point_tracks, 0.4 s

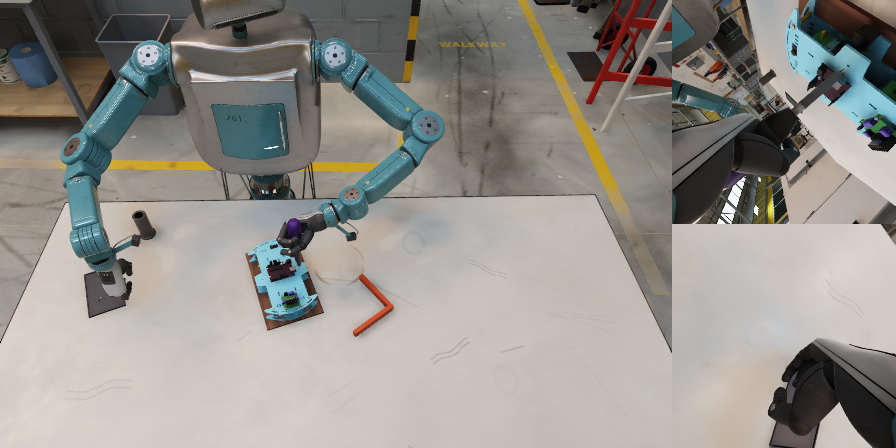R -549 144 1287, -3 1 100, -2 100 -1, 4, tips 18 33 106, 18 61 108, 6 44 74. L -132 76 1192, -47 77 -43, 86 28 -43, 0, tips 36 -63 103, 19 -35 71, 5 -34 70. Base. Camera 1148, -1 -64 -77
0: (109.4, 282.2, 1.167)
1: (129.3, 272.5, 1.287)
2: (129.1, 281.6, 1.287)
3: (0.018, 0.033, 0.106)
4: (0.018, 0.061, 0.108)
5: (0.006, 0.044, 0.074)
10: (305.7, 216.5, 1.244)
11: (285.1, 254.9, 1.188)
12: (278.5, 252.4, 1.196)
13: (0.036, -0.063, 0.103)
14: (0.019, -0.035, 0.071)
15: (0.005, -0.034, 0.070)
base: (0.000, 0.000, 0.000)

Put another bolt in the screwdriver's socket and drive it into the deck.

0: (98.1, 283.0, 1.168)
1: (122.9, 275.6, 1.288)
2: (119.9, 284.3, 1.287)
5: (0.006, 0.044, 0.075)
10: (305.7, 216.2, 1.243)
11: (285.1, 254.8, 1.188)
12: (278.5, 252.3, 1.196)
13: (0.034, -0.065, 0.102)
14: (0.021, -0.047, 0.055)
15: (0.006, -0.043, 0.057)
